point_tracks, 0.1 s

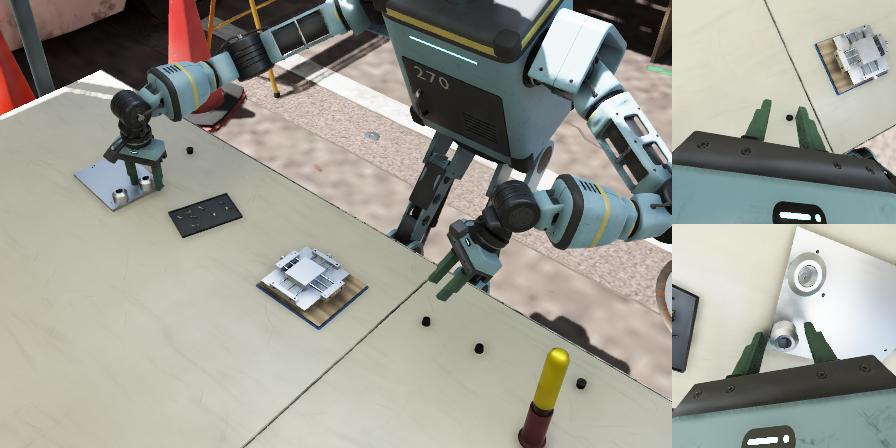R -457 -101 1778, -1 74 67, -95 -21 22, 55. L 192 114 1360, -56 69 45, -23 -65 72, 35. Base. Camera 1136, 0 -74 -67
0: (137.0, 140.6, 1.698)
1: (159.6, 184.2, 1.770)
2: (131.8, 178.0, 1.787)
10: (481.5, 240.2, 1.306)
11: (434.3, 274.1, 1.380)
12: (444.2, 295.5, 1.340)
base: (0.000, 0.000, 0.000)

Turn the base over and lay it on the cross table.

0: (137.0, 140.6, 1.698)
1: (152.1, 182.5, 1.775)
2: (139.2, 179.7, 1.782)
